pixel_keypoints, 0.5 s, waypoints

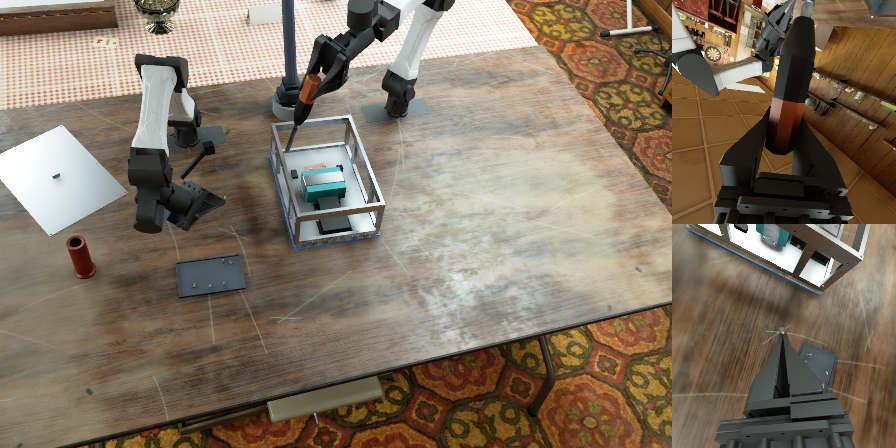R -262 -52 1544, 55 36 75, 67 34 -66, 2. L -61 -295 1520, -64 64 -42, 76 61 -22, 34. Camera 2071, 9 -62 -78

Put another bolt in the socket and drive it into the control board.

R352419521394444512396449515 L478290494455336481439319478
